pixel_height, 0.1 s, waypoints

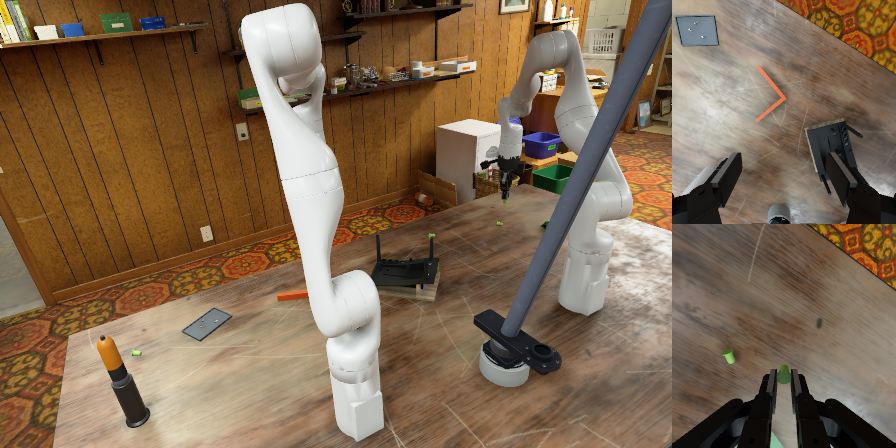R 572 613 1395, 0 100 -1, 53 1 85, 15. L -86 409 958, 0 100 0, 58 0 81, 85. Camera 708, -4 44 90, 100 9 0

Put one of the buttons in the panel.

R494191117500501500485 L294213286500454500500
